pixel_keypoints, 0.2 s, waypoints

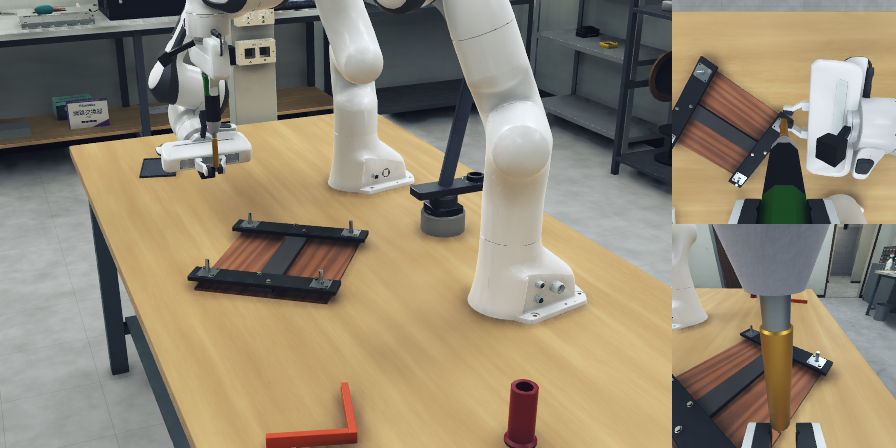R -265 -119 1914, 37 56 -74, -92 15 -35, 15. L -261 -286 1834, -1 93 38, -38 -35 86, 30. Camera 789, -1 -92 -39

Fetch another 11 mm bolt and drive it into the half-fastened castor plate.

R364376500388414501369419499 L372208500373293493376296507
